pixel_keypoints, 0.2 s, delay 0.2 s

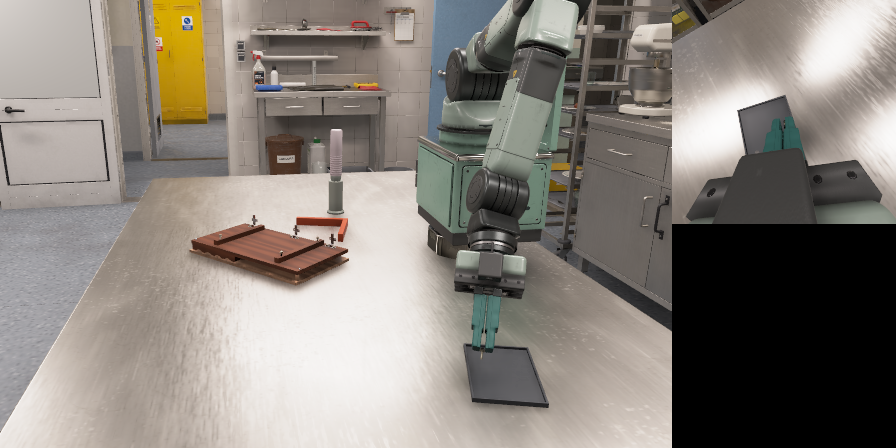R 203 161 813, -18 91 -37, -96 -9 25, 6. Camera 443, 0 -96 -29

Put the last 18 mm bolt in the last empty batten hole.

R619503538614622573600618569
